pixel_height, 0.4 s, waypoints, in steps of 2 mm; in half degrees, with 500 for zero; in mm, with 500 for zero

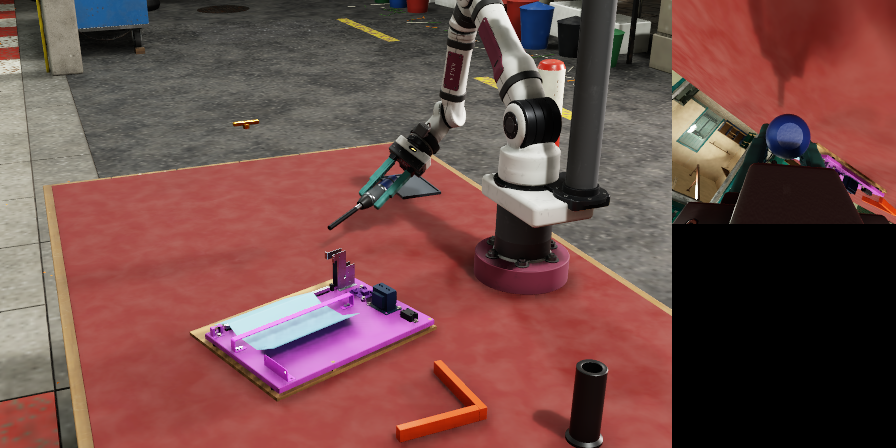R 64 616 1617, -68 59 -43, 72 45 -53, 30. Camera 1456, -1 38 92, 100 2 0

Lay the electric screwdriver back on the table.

R383201409466543494470
